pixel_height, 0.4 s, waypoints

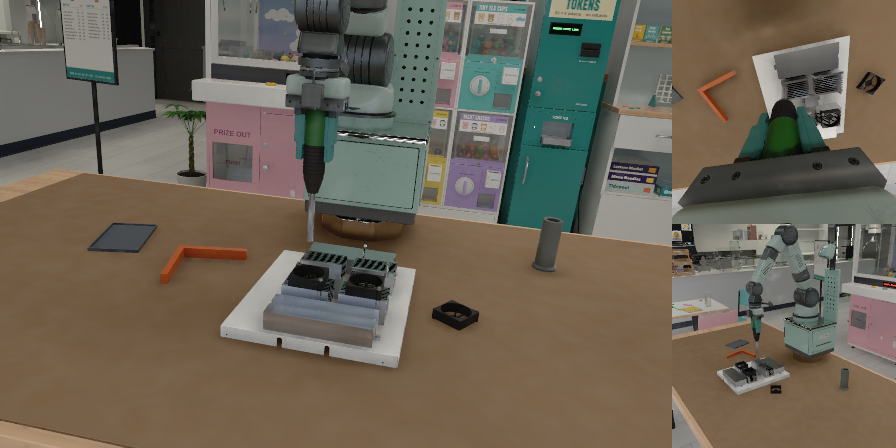R -22 189 896, 0 100 0, 98 0 -21, 37. Camera 428, 2 33 94, 100 -7 0

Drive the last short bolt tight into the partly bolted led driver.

R314161223500500500463
